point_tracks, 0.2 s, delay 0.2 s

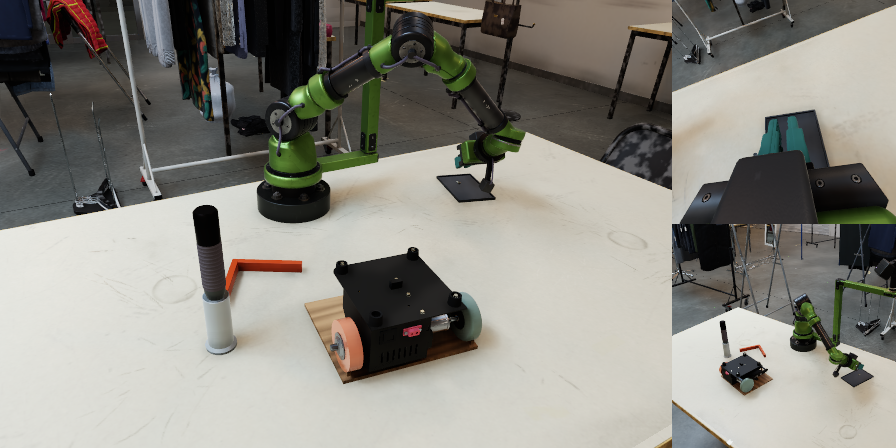R 318 -156 1300, -19 11 97, 97 -9 20, 12. Camera 557, 2 -87 -49
0: (484.6, 148.7, 1.183)
1: (456.0, 161.3, 1.297)
2: (467.8, 160.4, 1.304)

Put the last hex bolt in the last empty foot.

0: (482.6, 155.4, 1.192)
1: (455.0, 167.3, 1.306)
2: (466.9, 166.5, 1.312)
